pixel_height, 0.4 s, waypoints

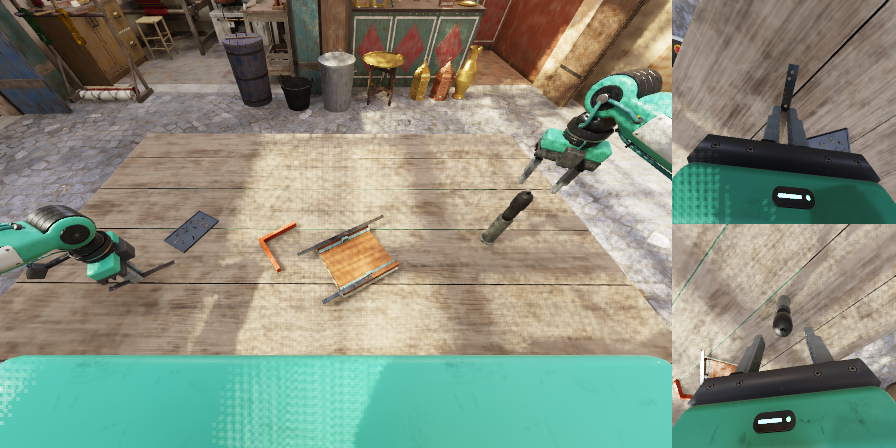R 501 393 433, 0 100 0, 86 0 -50, 60. L -521 563 267, -1 100 0, -52 0 85, 11. Base. Head 0 52. Camera 639, 0 79 61, 100 0 0

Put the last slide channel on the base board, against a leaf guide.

R538182246500500500500 L192270081500502499489 B500500500 E500500
